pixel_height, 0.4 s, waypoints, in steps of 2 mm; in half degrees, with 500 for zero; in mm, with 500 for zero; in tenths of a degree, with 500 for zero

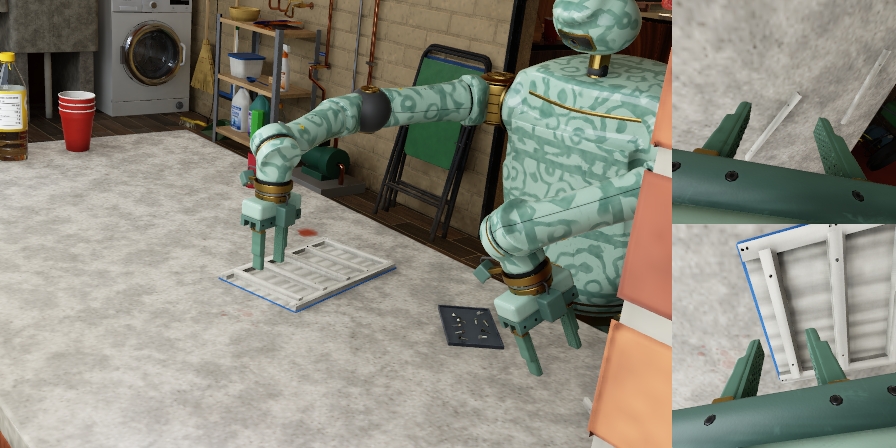R -72 590 1425, 0 100 0, 63 0 78, 44. L 372 566 1095, 44 90 3, 79 -40 46, 67. Base. Camera 1415, 3 34 94, 100 -9 0

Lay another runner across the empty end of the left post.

R268258413 L575358426503505493503
